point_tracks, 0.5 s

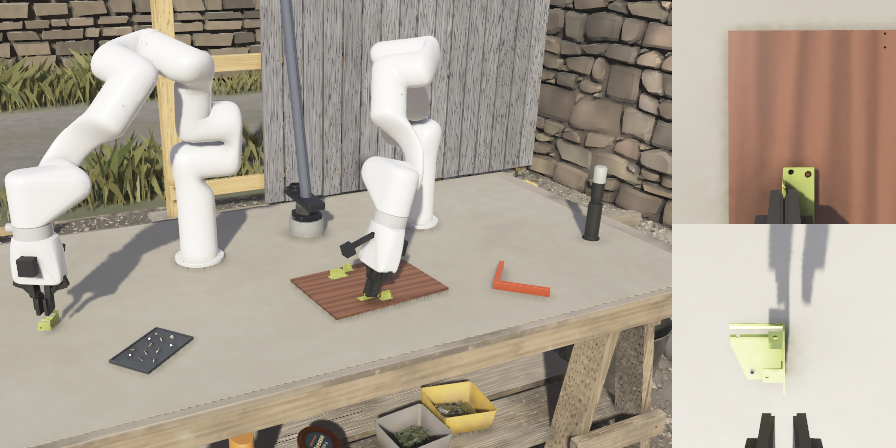R -605 162 1490, -1 94 35, 100 3 -5, 10. L 83 142 1644, -24 95 22, -50 -31 81, 1. Camera 765, 1 -93 -36
0: (35.1, 247.8, 1.448)
1: (36.0, 301.0, 1.491)
2: (50.2, 301.5, 1.490)
10: (384.8, 235.6, 1.618)
11: (369.0, 283.4, 1.652)
12: (373.9, 286.8, 1.636)

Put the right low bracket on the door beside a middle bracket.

10: (385.2, 237.0, 1.621)
11: (369.6, 284.7, 1.655)
12: (374.3, 288.1, 1.639)
